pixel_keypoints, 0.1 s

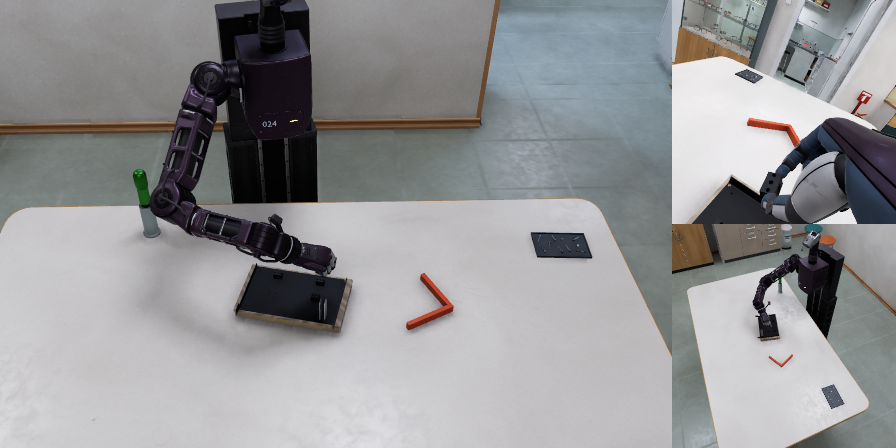R -26 104 1702, 24 50 83, 97 -7 -23, 8, tips 12 25 104, 13 54 105, 6 37 56, -8 35 50, -18 34 45. Base. Camera 1328, 1 -75 -66

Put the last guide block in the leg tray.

R457545500466568505474568507t501505499i501495499m500500500r500500500l500500500 B500500500
